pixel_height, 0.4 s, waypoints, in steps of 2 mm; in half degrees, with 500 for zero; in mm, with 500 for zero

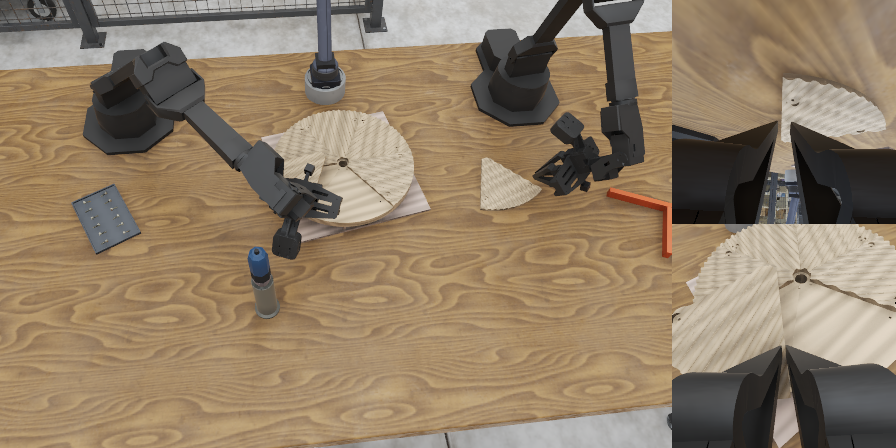R -30 903 660, 18 76 62, 96 0 -28, 3. L 458 939 747, -48 77 41, -65 0 -76, 10. Camera 1744, 2 84 55, 100 -2 0

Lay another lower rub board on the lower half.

R321198417500504500497 L537173403500500500500
